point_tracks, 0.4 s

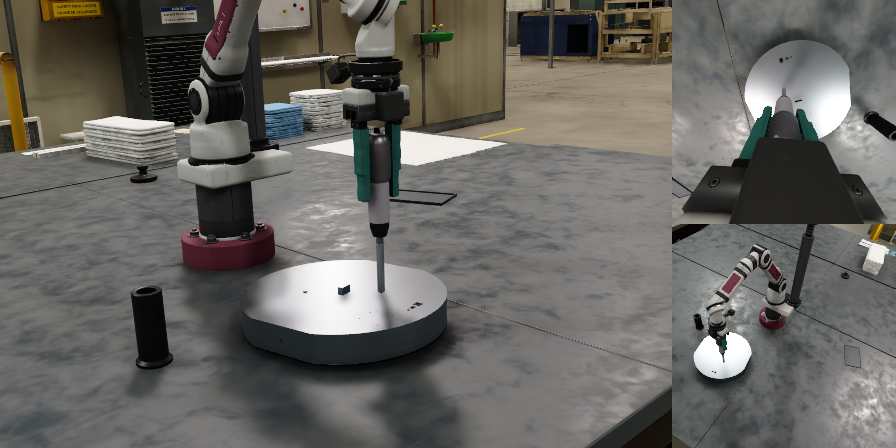R 57 -46 1042, 4 96 28, -85 18 -49, 35. Camera 435, -5 -96 -27
0: (375.3, 99.6, 1.008)
1: (393.9, 185.9, 1.055)
2: (360.3, 192.2, 1.028)

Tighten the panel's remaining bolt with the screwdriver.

0: (375.3, 101.9, 1.009)
1: (391.0, 188.6, 1.054)
2: (363.4, 193.8, 1.031)
